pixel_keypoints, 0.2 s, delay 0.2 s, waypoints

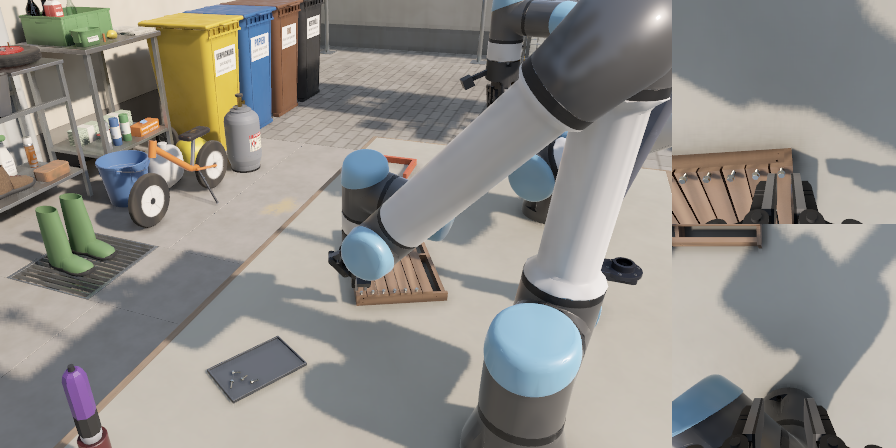R 389 -249 1375, 2 89 46, -8 -46 88, 30. L 49 108 1115, 1 71 71, -100 1 1, 10. Camera 1454, -2 -88 -47

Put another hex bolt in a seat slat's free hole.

R665272500662351500655341500 L506503484494583466515578473
